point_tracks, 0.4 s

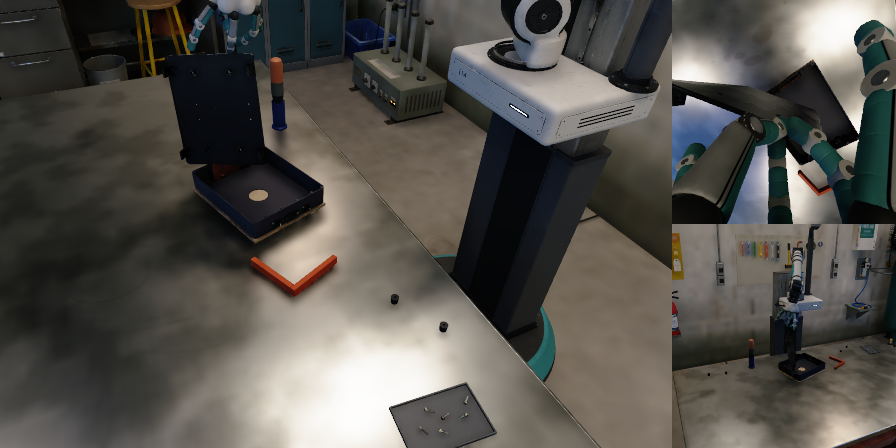R -230 -408 1114, -18 62 76, 66 65 -38, 3, tips 0 -2 144, 89 -29 145, 9 1 141, -15 7 146, -89 -29 145. Base. Camera 773, 2 -76 -65
0: (234.3, -10.7, 1.022)
1: (230.0, 39.0, 1.118)
2: (235.8, 44.2, 1.109)
3: (0.000, -0.002, 0.144)
4: (0.089, -0.029, 0.145)
5: (0.009, 0.001, 0.141)
6: (-0.015, 0.007, 0.146)
7: (-0.089, -0.029, 0.145)
base: (0.000, 0.000, 0.000)

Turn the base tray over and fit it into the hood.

0: (234.2, -10.5, 1.022)
1: (229.9, 39.1, 1.118)
2: (235.7, 44.3, 1.110)
3: (0.002, 0.016, 0.130)
5: (-0.003, -0.004, 0.135)
6: (0.000, -0.007, 0.134)
